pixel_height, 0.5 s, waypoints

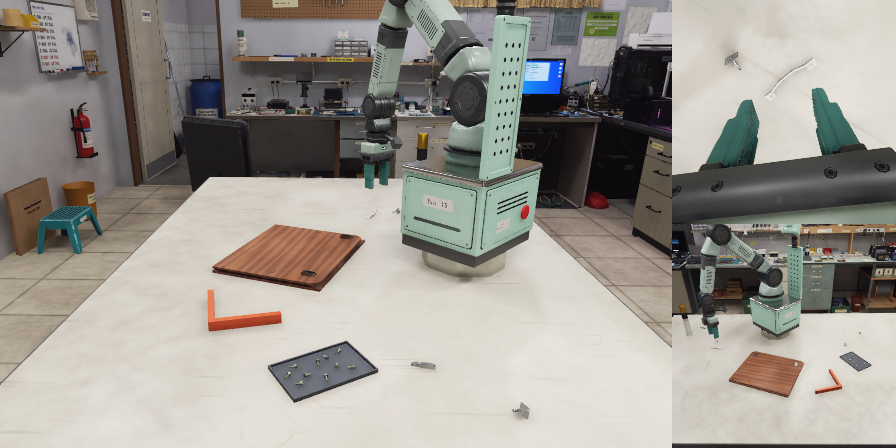R 124 385 1483, 0 100 0, -73 0 -68, 53. Camera 487, 0 33 94, 100 -1 0

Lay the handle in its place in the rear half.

R375193067500566500487
